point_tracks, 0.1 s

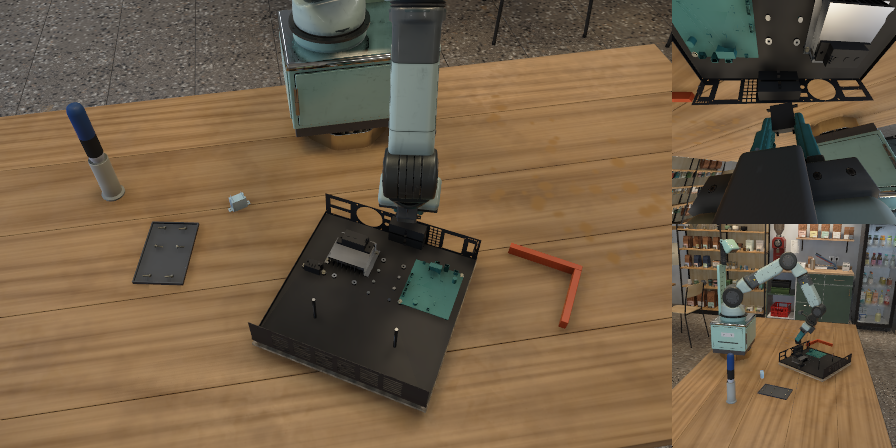R 129 -34 1027, 12 16 98, -98 -11 14, 30. Camera 892, -2 -64 -76
0: (408.7, 188.6, 0.910)
1: (422.6, 205.1, 1.024)
2: (394.1, 202.1, 1.031)

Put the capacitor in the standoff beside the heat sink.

0: (385.5, 212.4, 0.892)
1: (401.8, 221.9, 1.007)
2: (377.0, 217.4, 1.013)
